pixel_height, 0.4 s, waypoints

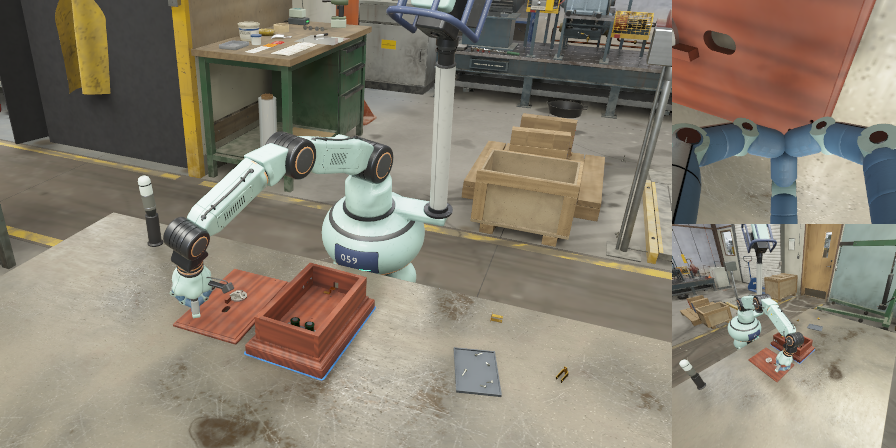R -331 853 1223, -8 94 33, -70 18 -69, 0, tips 0 -8 132, 7 4 133, -6 4 132. Base. Camera 907, 1 45 89, 100 -2 0

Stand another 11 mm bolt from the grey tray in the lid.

R186314035500500501500t500504497i493494493m507496495 B500500500
